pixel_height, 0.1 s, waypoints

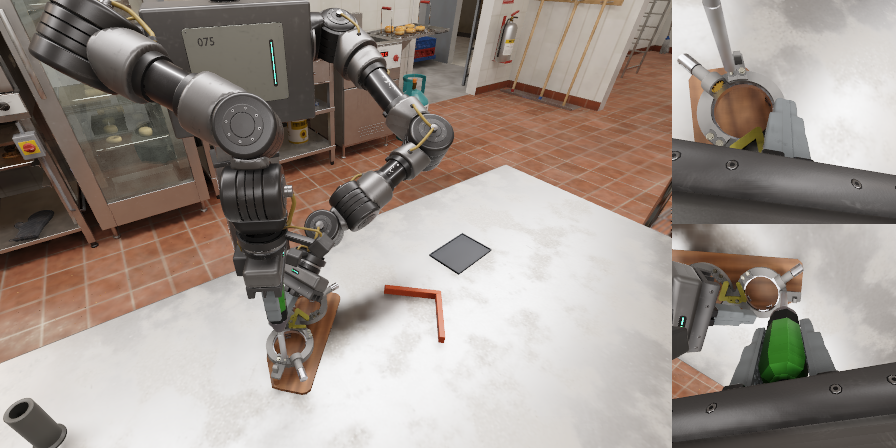R -105 440 385, 1 100 0, 4 0 -100, 33. L -129 574 456, -47 64 -60, -79 0 62, 0. Base. Camera 642, -1 59 81, 100 2 0

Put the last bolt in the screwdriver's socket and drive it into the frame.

R274302202500500500469 L275320068499501500500 B500500500
